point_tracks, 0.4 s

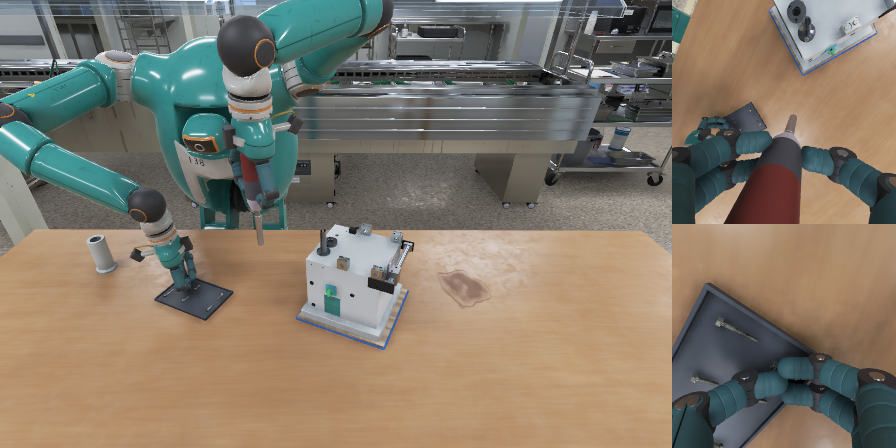R -356 144 900, 12 77 62, -26 -58 77, 0, tips 0 -6 128, 12 4 128, -12 4 130. L -132 -44 619, -8 77 64, 54 57 -62, 21, tips 0 20 129, 12 -17 131, -12 -20 130. Base. Camera 607, 0 -84 -54
0: (168.3, 246.0, 0.825)
1: (187.8, 285.3, 0.892)
2: (188.2, 279.5, 0.907)
3: (0.000, -0.006, 0.128)
4: (0.012, 0.004, 0.128)
5: (-0.012, 0.004, 0.130)
10: (251.3, 129.9, 0.542)
11: (260.8, 203.4, 0.606)
12: (250.7, 190.2, 0.632)
13: (0.000, 0.020, 0.129)
14: (0.012, -0.017, 0.131)
15: (-0.012, -0.020, 0.130)
base: (0.000, 0.000, 0.000)

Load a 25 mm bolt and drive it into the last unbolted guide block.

0: (166.0, 241.9, 0.817)
1: (185.5, 282.1, 0.884)
2: (185.9, 276.3, 0.899)
3: (0.000, -0.005, 0.128)
4: (0.012, 0.004, 0.129)
10: (250.2, 127.9, 0.541)
11: (258.0, 199.4, 0.609)
12: (251.7, 191.1, 0.626)
13: (0.000, 0.008, 0.122)
14: (0.012, -0.006, 0.124)
15: (-0.012, -0.011, 0.125)
